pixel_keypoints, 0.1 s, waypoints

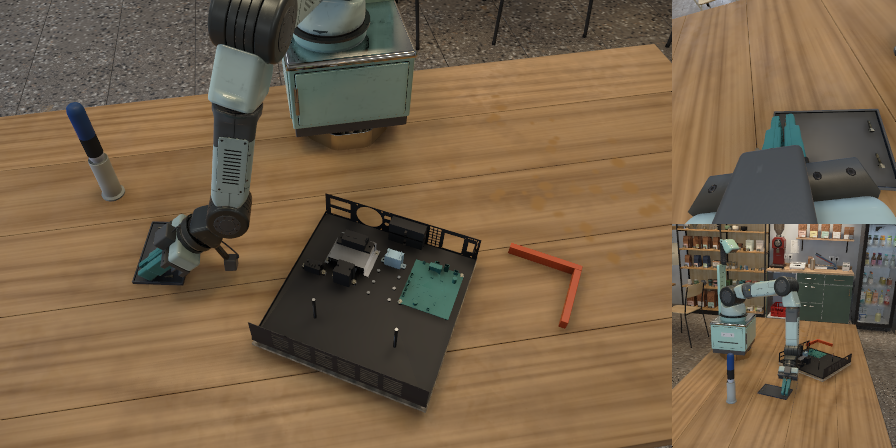R -347 84 1077, -75 48 45, -10 -76 64, 8. Camera 892, -2 -64 -76

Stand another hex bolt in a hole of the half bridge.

R355521499313572501314558497
